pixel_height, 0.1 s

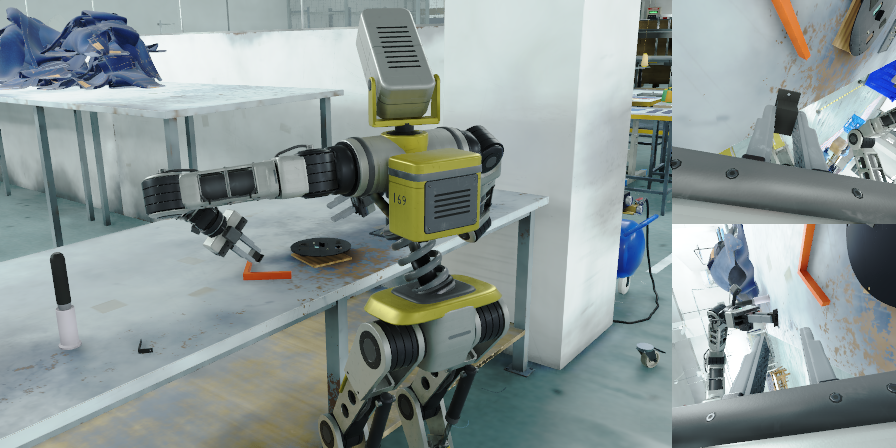R -20 489 1860, -81 34 -48, 24 94 26, 34. L -229 540 1652, 62 70 35, 53 -71 47, 19. Base. Camera 649, -1 27 96, 100 3 0

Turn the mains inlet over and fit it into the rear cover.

R323211162461509499500 L261241127505492471482
